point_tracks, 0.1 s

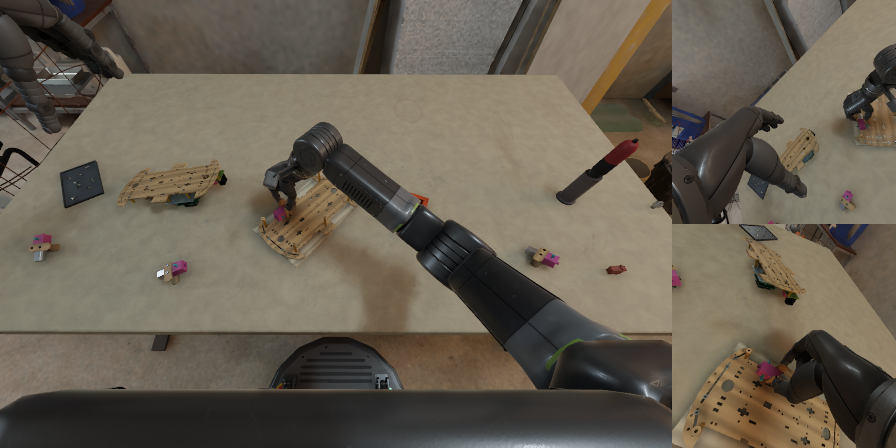R -130 -54 657, -4 66 75, -77 -50 40, 10, tips 15 29 124, 15 64 125, 7 45 63, -10 43 56, -22 42 51. L -326 -168 339, 0 52 85, -18 84 -52, 96, tips 15 12 123, 21 -106 124, 4 -106 125, -13 -107 122, -28 -104 102. Base. Head 0 55. Camera 587, 0 -53 -85
0: (277.0, 161.2, 0.567)
1: (287.1, 204.3, 0.651)
2: (278.8, 198.7, 0.663)
3: (0.015, 0.029, 0.124)
4: (0.015, 0.064, 0.125)
5: (0.007, 0.045, 0.063)
6: (-0.010, 0.043, 0.056)
7: (-0.022, 0.042, 0.051)
10: (-27.1, -33.7, 0.236)
11: (48.5, 121.3, 0.309)
12: (109.6, 68.5, 0.369)
13: (0.015, 0.012, 0.123)
14: (0.021, -0.106, 0.124)
15: (0.004, -0.106, 0.125)
16: (-0.013, -0.107, 0.122)
17: (-0.028, -0.104, 0.102)
base: (0.000, 0.000, 0.000)
head: (0.001, 0.959)

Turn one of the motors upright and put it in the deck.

0: (277.2, 161.4, 0.569)
1: (285.8, 203.4, 0.655)
2: (280.3, 199.6, 0.663)
3: (0.016, 0.041, 0.121)
4: (0.016, 0.054, 0.123)
7: (-0.021, 0.042, 0.051)
10: (-26.8, -33.6, 0.237)
11: (48.8, 121.3, 0.309)
12: (109.7, 68.4, 0.369)
